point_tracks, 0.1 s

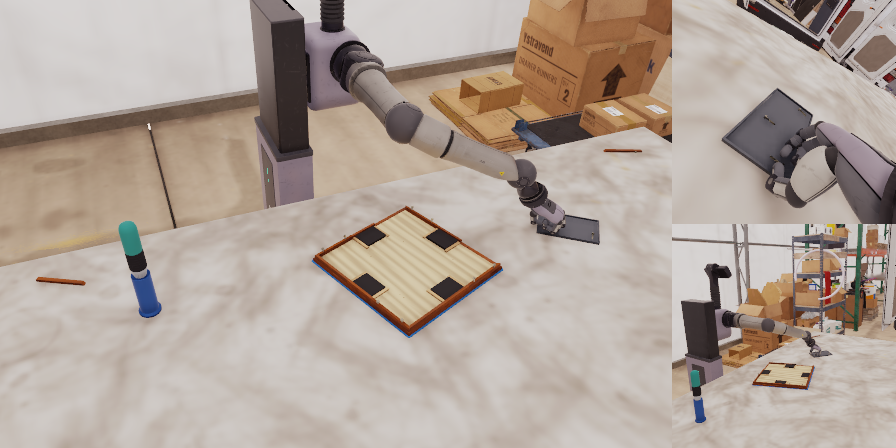R 524 10 1474, 2 60 80, 92 30 -25, 4, tips 15 27 90, 15 51 92, 5 37 62, -8 34 55. Base. Camera 914, 0 -79 -61
0: (556.7, 196.4, 1.378)
1: (538.3, 225.3, 1.477)
2: (548.0, 228.2, 1.471)
3: (0.015, 0.027, 0.090)
4: (0.015, 0.051, 0.092)
5: (0.005, 0.037, 0.062)
6: (-0.008, 0.034, 0.055)
base: (0.000, 0.000, 0.000)

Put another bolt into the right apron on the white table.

0: (556.6, 197.1, 1.379)
1: (539.0, 226.2, 1.478)
2: (547.1, 228.6, 1.473)
3: (0.015, 0.030, 0.089)
4: (0.015, 0.047, 0.090)
6: (-0.008, 0.034, 0.054)
